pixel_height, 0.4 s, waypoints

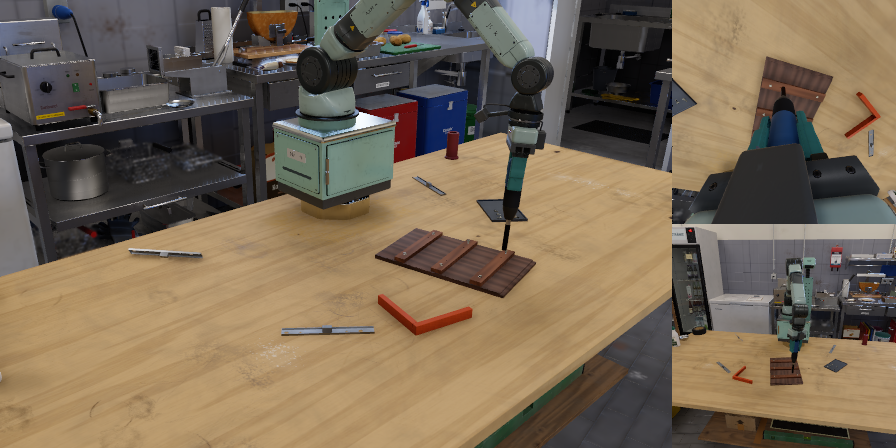R 380 448 1268, -7 100 -5, -16 -6 -98, 35. Camera 647, 0 40 92, 100 0 0

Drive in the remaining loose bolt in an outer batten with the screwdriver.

R517181193506500496491
